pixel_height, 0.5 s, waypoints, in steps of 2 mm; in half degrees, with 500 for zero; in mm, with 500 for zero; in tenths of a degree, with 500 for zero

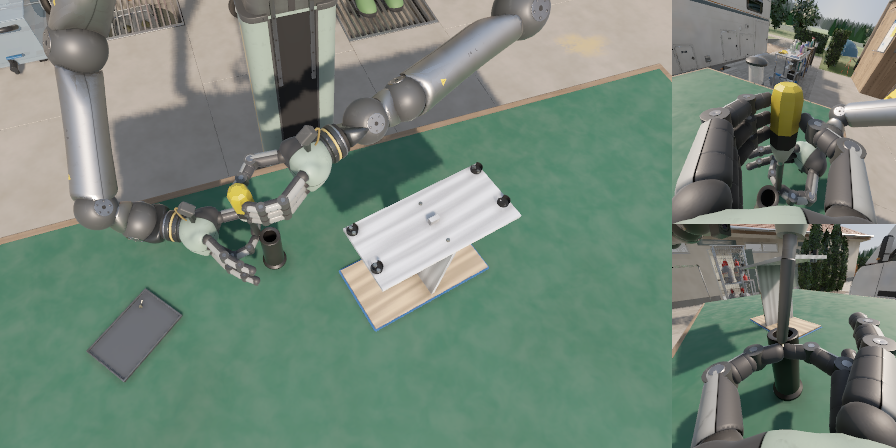R -127 782 410, 99 -3 -14, -14 0 -99, 0, tips 0 -9 128, 23 78 145, 0 5 130, -23 77 145. L -126 623 392, -80 11 -59, -60 -11 79, 27, tips 0 24 145, 23 -20 146, 0 -20 146, -23 -20 147. Base. Camera 1634, 2 87 49, 100 -2 0

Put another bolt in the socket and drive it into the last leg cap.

R259236426500500500500t500504498i500500500m500493495r500500500 L252187503481500503485t500476490i500513496m500513496r500514495
